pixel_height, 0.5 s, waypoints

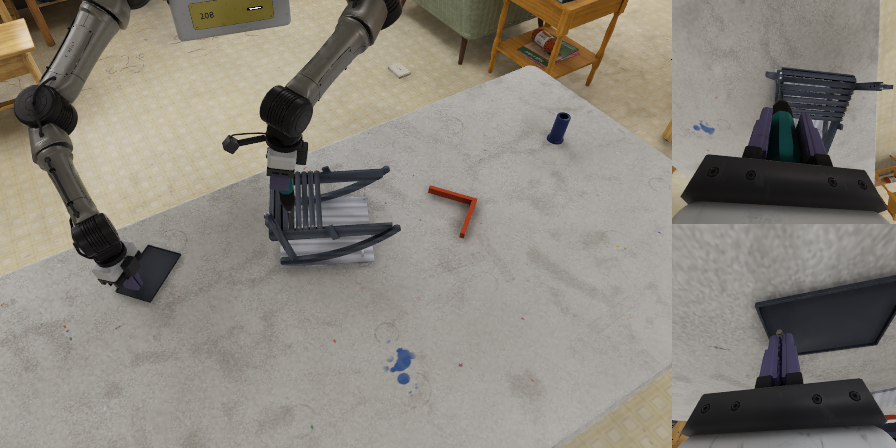R -501 1028 681, 14 99 -5, 33 0 95, 2. L -130 765 760, -17 99 2, 1 -2 100, 30. Base. Camera 1064, -2 77 64, 100 2 0

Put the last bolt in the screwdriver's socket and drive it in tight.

R141253100525542492502 L279178295499500500470
